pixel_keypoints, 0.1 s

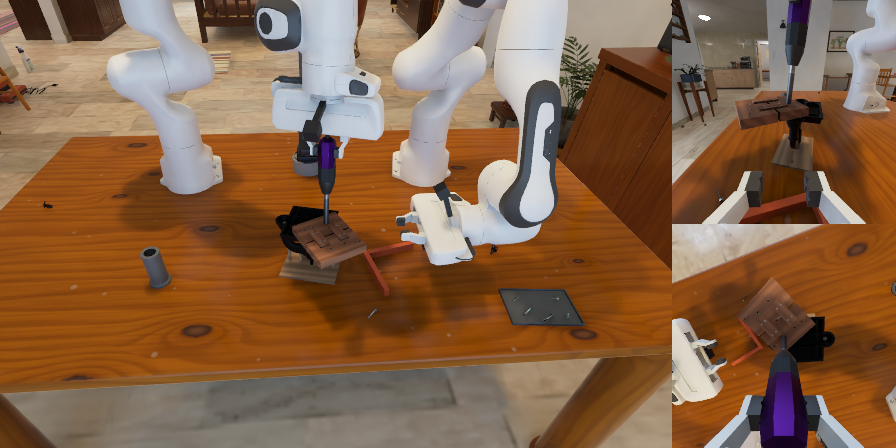R -17 -139 736, -3 84 53, -97 -16 19, 32. L 146 9 843, -100 4 -6, -7 -63 77, 34. Camera 669, 1 -78 -63

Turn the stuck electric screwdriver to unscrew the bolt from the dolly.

R488289499495388507485388496
